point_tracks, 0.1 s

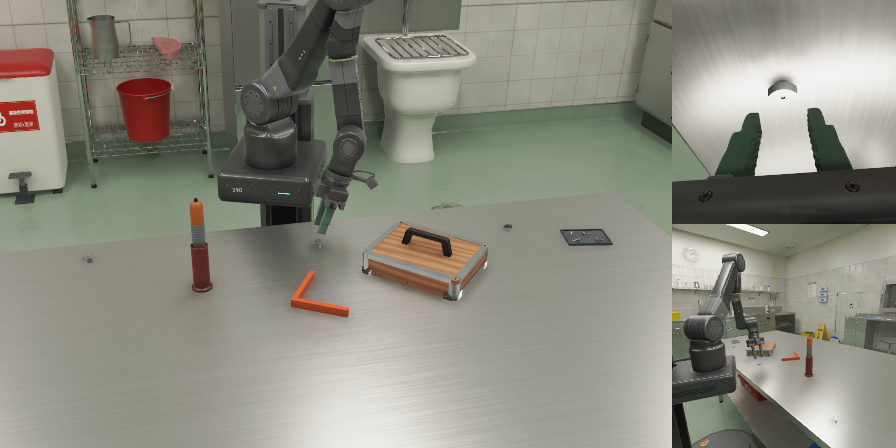R -38 2 2018, -32 87 38, 20 45 -87, 37. Base. Camera 1005, 1 -88 -47
0: (335.0, 181.3, 1.973)
1: (317.7, 218.7, 2.043)
2: (321.9, 229.1, 1.993)
base: (0.000, 0.000, 0.000)

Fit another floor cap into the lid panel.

0: (341.5, 186.9, 1.982)
1: (318.2, 222.4, 2.047)
2: (322.7, 232.8, 1.997)
